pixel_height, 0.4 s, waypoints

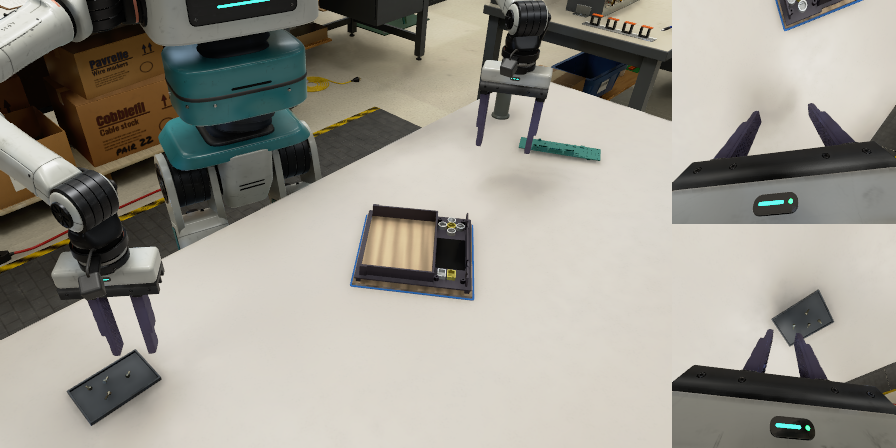R -308 654 567, 0 100 0, -100 0 -7, 40. L 346 604 1065, 0 100 -1, -94 0 35, 89. Base. Camera 718, -1 61 79, 100 1 0

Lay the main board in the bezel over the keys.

R122349048500500500500 L527129111500499500513
